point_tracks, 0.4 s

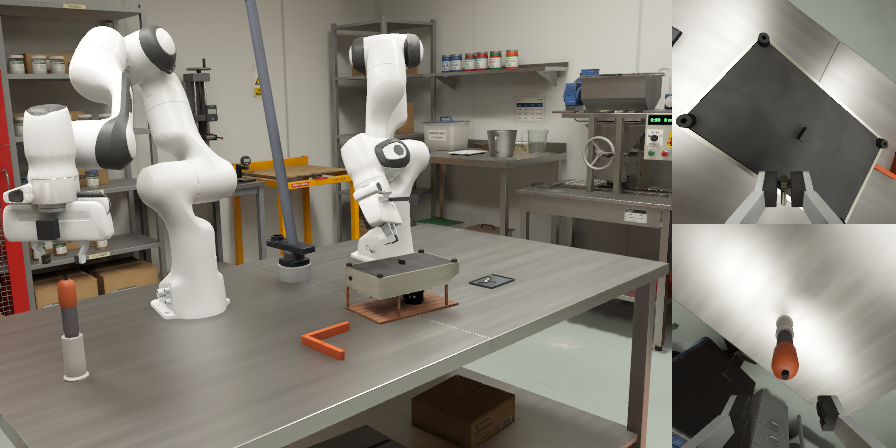R -525 64 1271, 3 98 19, 100 -1 -8, 55. L 146 35 1707, 37 91 -17, -35 -3 -94, 11. Camera 1297, -3 -98 -19
0: (54.5, 194.3, 1.248)
1: (42.4, 256.4, 1.274)
2: (80.2, 256.0, 1.268)
10: (374.1, 194.4, 1.728)
11: (390.1, 236.5, 1.693)
12: (393.4, 236.7, 1.722)

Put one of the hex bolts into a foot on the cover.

0: (54.5, 194.3, 1.248)
1: (42.4, 256.4, 1.274)
2: (80.3, 256.0, 1.268)
10: (345.5, 203.3, 1.728)
11: (373.6, 237.0, 1.684)
12: (377.1, 236.3, 1.701)
